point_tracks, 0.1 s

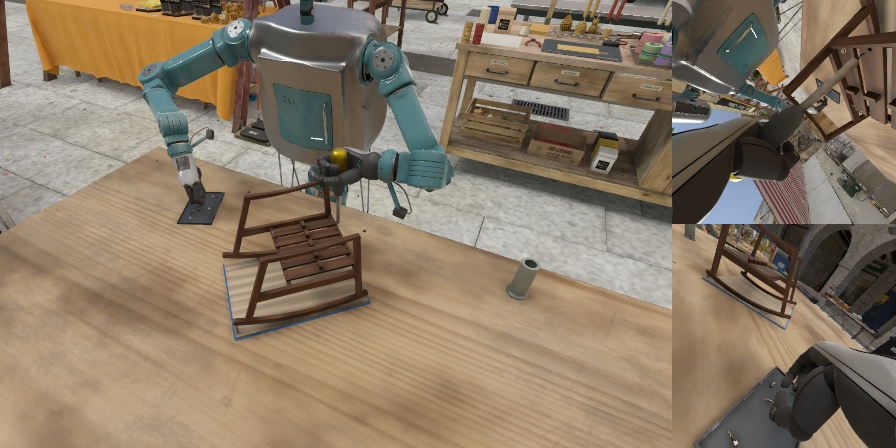R -376 -63 1062, 17 76 63, 20 60 -78, 0, tips 18 35 106, 18 58 108, 7 43 74. L -49 -98 739, -93 27 -25, 36 59 -72, 0, tips 35 -63 103, 19 -36 70, 6 -35 69. Base. Camera 678, 1 -76 -65
0: (184.6, 164.4, 0.987)
1: (202.7, 198.9, 1.070)
2: (202.1, 202.8, 1.054)
3: (0.018, 0.035, 0.106)
4: (0.018, 0.058, 0.108)
5: (0.007, 0.043, 0.074)
10: (365.8, 159.4, 0.769)
11: (312.0, 175.9, 0.732)
12: (308.8, 171.0, 0.746)
13: (0.035, -0.063, 0.103)
14: (0.019, -0.036, 0.070)
15: (0.006, -0.035, 0.069)
base: (0.000, 0.000, 0.000)

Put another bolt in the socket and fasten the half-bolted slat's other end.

0: (184.8, 165.0, 0.988)
1: (202.8, 199.4, 1.071)
2: (202.2, 203.3, 1.056)
3: (0.018, 0.036, 0.106)
4: (0.019, 0.057, 0.108)
5: (0.007, 0.043, 0.073)
10: (365.1, 160.0, 0.770)
11: (311.5, 176.8, 0.734)
12: (308.3, 171.9, 0.748)
13: (0.034, -0.065, 0.102)
14: (0.021, -0.046, 0.056)
15: (0.005, -0.047, 0.058)
